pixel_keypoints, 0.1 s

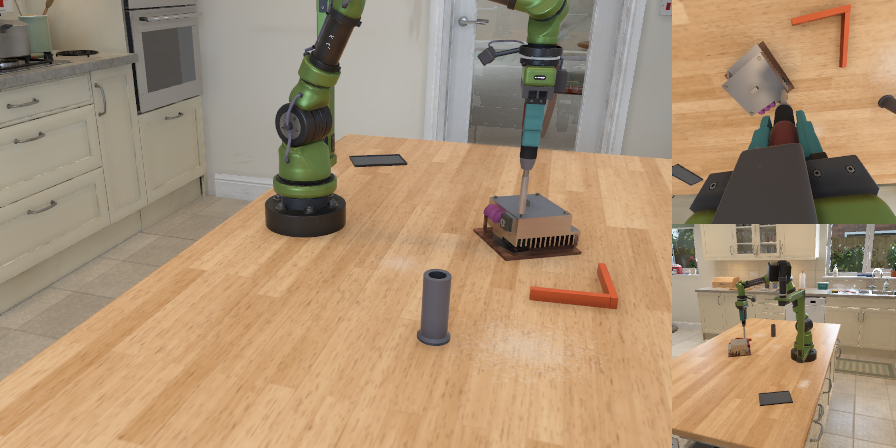R 338 -153 1101, -1 93 37, -23 36 -90, 35. Camera 485, 0 -93 -36

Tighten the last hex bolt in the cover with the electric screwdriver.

R701265501691367487692371515
